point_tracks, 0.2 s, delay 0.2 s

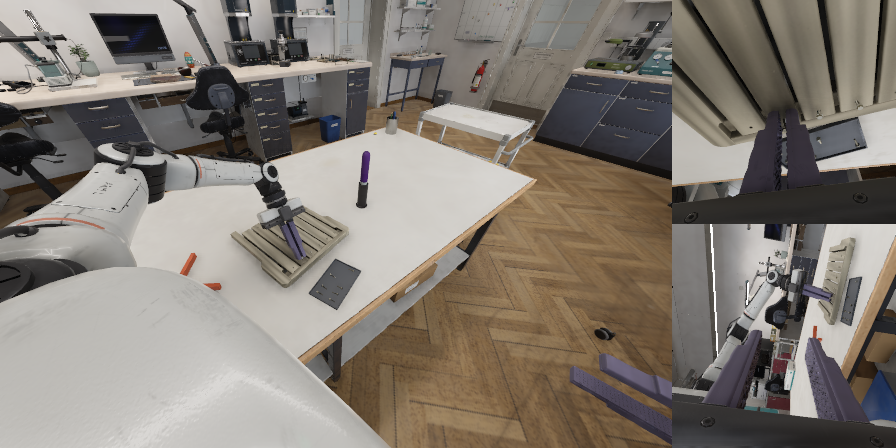R 364 209 312, -78 -41 46, 0 74 67, 46. L -113 94 700, 35 90 26, 76 -43 48, 6. Base. Head 38 42. Camera 1344, 0 -74 -67
0: (734.1, 448.4, 0.257)
1: (615.9, 365.4, 0.290)
2: (578.7, 379.2, 0.334)
10: (283.3, 218.4, 0.669)
11: (302.4, 251.1, 0.707)
12: (295.4, 255.3, 0.694)
base: (0.000, 0.000, 0.000)
head: (0.670, 0.736)

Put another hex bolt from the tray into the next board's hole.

0: (733.8, 448.1, 0.257)
1: (615.7, 365.3, 0.290)
2: (578.5, 379.0, 0.335)
10: (283.4, 218.6, 0.669)
11: (303.3, 250.8, 0.709)
12: (294.4, 256.0, 0.693)
head: (0.673, 0.736)
